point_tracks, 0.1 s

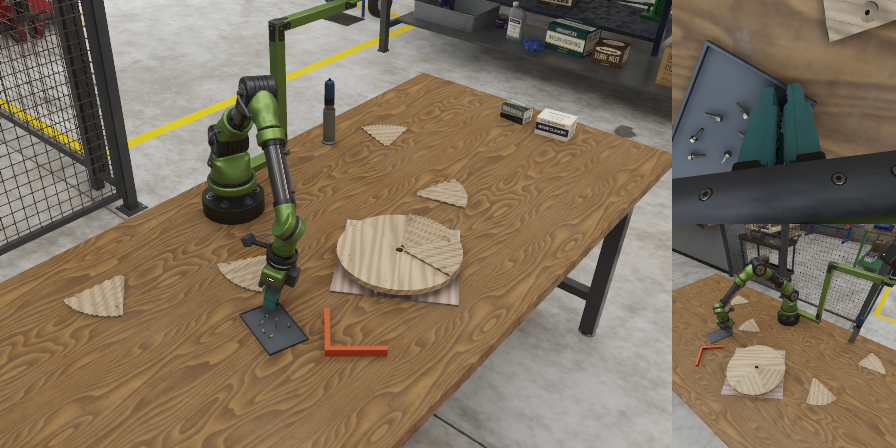R -148 176 1608, -22 77 59, 32 -52 80, 8. Camera 1079, 2 -82 -57
0: (279.2, 261.4, 1.537)
1: (267.4, 304.5, 1.597)
2: (272.3, 296.9, 1.620)

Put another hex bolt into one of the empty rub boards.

0: (278.5, 261.8, 1.538)
1: (267.1, 305.1, 1.597)
2: (272.0, 297.5, 1.620)
